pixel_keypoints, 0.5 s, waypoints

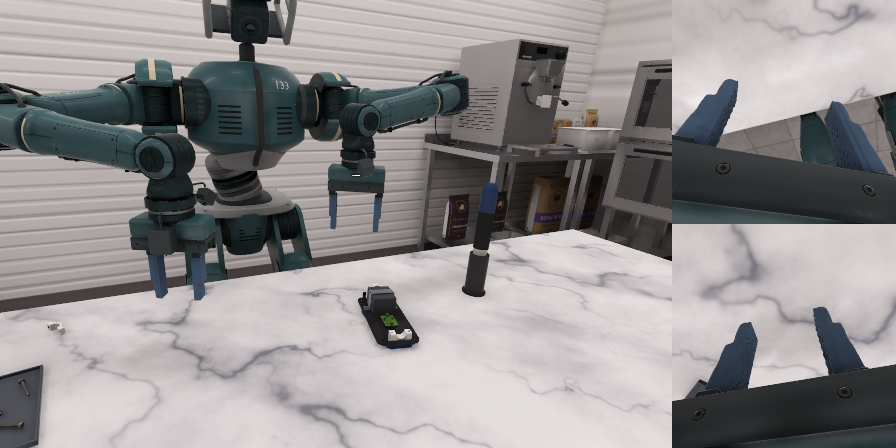R -245 104 599, -3 95 30, 100 5 -5, 50. L 38 0 794, -3 95 31, -99 -6 9, 76. Base. Camera 373, 4 -95 -31

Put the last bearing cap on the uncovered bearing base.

R200501499203601520229617478 L520413500 B500500500
